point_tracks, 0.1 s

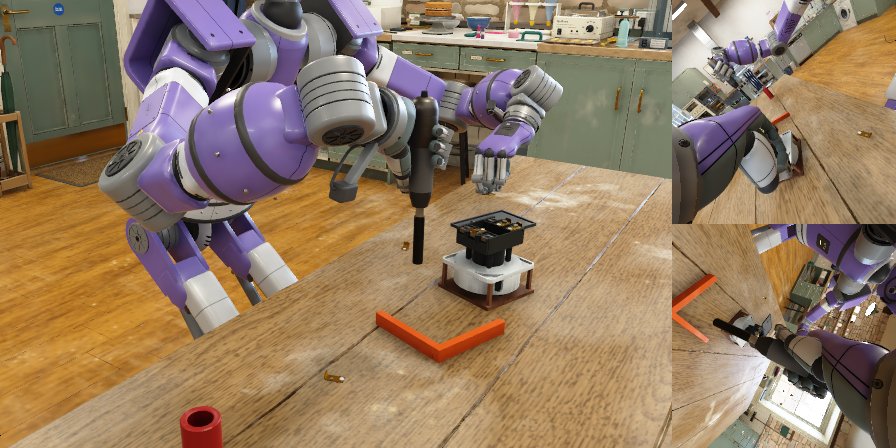R 152 -71 805, 92 28 27, -22 -21 95, 0, tips 64 97 78, 21 36 80, 6 31 70, -11 30 66. L 264 -46 1176, -11 98 16, 63 -6 77, 0, tips 18 -41 105, 19 -53 107, 6 -45 63, -10 -43 56. Base. Camera 1254, 0 -93 -36
0: (370.8, 131.9, 0.772)
1: (465.2, 164.5, 0.795)
2: (458.5, 162.4, 0.814)
3: (0.064, 0.097, 0.078)
4: (0.021, 0.036, 0.080)
5: (0.006, 0.031, 0.070)
6: (-0.011, 0.030, 0.066)
10: (495.9, 127.5, 1.157)
11: (488.4, 196.2, 1.184)
12: (483.2, 196.6, 1.169)
13: (0.018, -0.041, 0.105)
14: (0.019, -0.053, 0.107)
15: (0.006, -0.045, 0.063)
16: (-0.010, -0.043, 0.056)
base: (0.000, 0.000, 0.000)

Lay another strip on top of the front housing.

0: (370.6, 131.0, 0.771)
1: (464.9, 163.9, 0.795)
2: (458.2, 161.8, 0.814)
3: (0.064, 0.096, 0.080)
4: (0.021, 0.035, 0.077)
5: (0.005, 0.032, 0.066)
6: (-0.011, 0.032, 0.062)
10: (490.2, 128.7, 1.116)
11: (481.4, 200.2, 1.140)
12: (475.4, 200.0, 1.125)
13: (0.019, -0.044, 0.104)
14: (0.019, -0.050, 0.105)
16: (-0.011, -0.043, 0.056)
